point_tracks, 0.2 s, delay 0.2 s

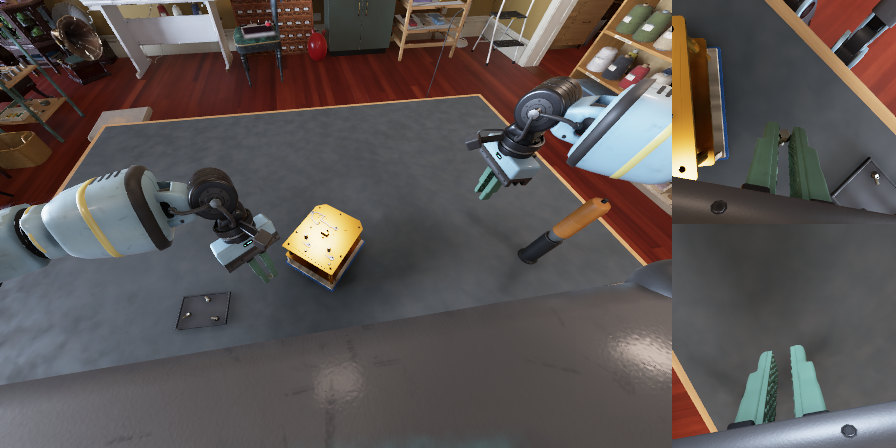R 349 -77 568, 0 58 82, -12 -81 57, 14. L -145 106 516, 26 75 60, -75 55 -36, 11. Camera 593, 0 -57 -82
0: (513.3, 148.1, 0.470)
1: (486.0, 195.6, 0.558)
2: (479.2, 185.2, 0.577)
10: (239.2, 231.7, 0.444)
11: (261.1, 277.1, 0.510)
12: (273.3, 268.2, 0.521)

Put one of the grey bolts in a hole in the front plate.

0: (513.4, 148.1, 0.470)
1: (486.0, 195.6, 0.558)
2: (479.3, 185.2, 0.577)
10: (274.9, 211.4, 0.458)
11: (301.8, 262.7, 0.497)
12: (309.5, 256.7, 0.505)
